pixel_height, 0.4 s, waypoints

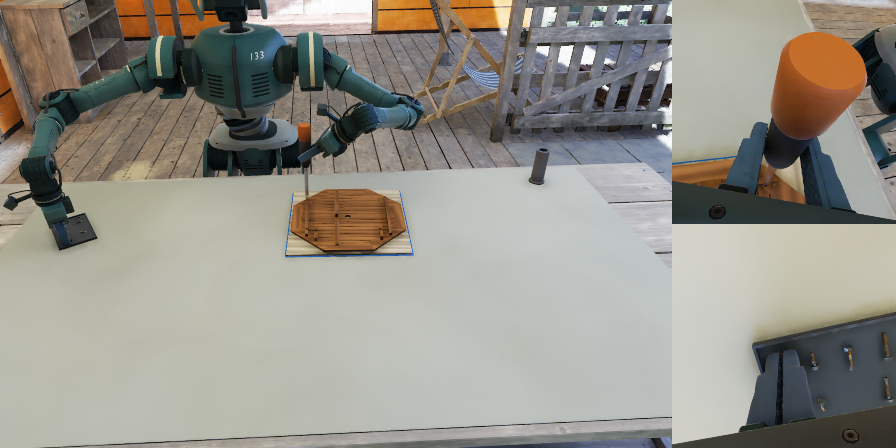R -728 778 1112, 1 100 0, -56 0 83, 2. L -92 625 1285, -77 59 24, 30 0 95, 29. Base. Camera 793, -1 55 83, 100 1 0

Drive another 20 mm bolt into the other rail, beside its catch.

R064239015499500500498 L305157161500499500471 B500500500
